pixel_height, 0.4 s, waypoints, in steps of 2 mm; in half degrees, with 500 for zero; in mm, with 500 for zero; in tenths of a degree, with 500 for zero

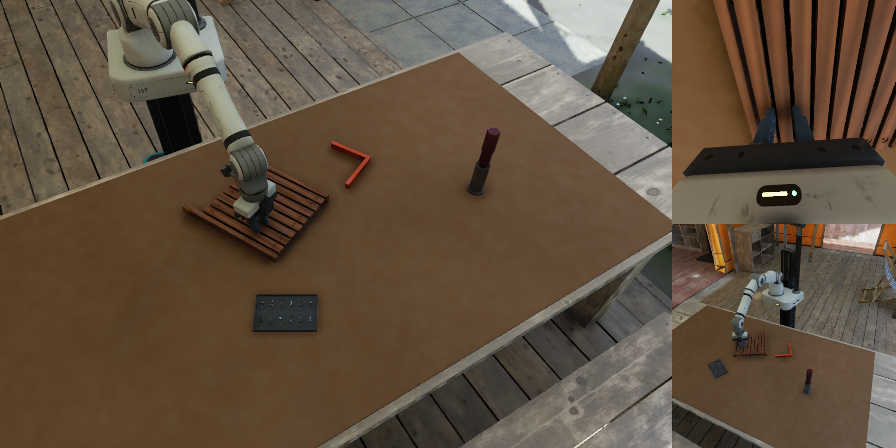R -191 1050 832, 0 100 0, 54 0 84, 24. Base. Camera 1849, 0 78 62, 100 -1 0

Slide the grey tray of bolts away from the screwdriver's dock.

R256205436500500500499 B500500500
